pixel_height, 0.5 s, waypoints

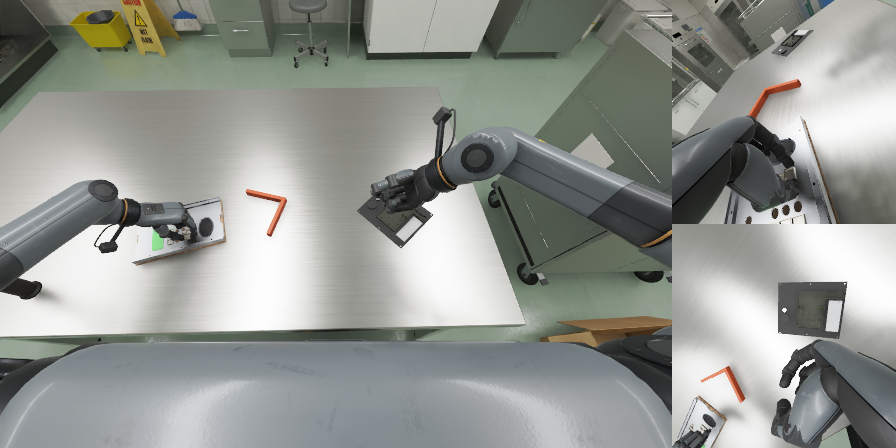R 77 437 325, -94 34 -3, 32 91 26, 5, tips 17 31 108, 25 61 109, 6 44 75, -13 41 66. L -416 623 329, 0 100 0, -86 0 -52, 6, tips 16 -29 124, 25 -60 125, 6 -44 67, -13 -41 60. Base. Head 0 60. Camera 652, 0 87 50, 100 0 0

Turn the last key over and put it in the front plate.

R371194215500500500499t500501500i500500500m500500500r500500499 L185232031500500500505t500503500i500495500m500500500r500500500 B500500500 E499500
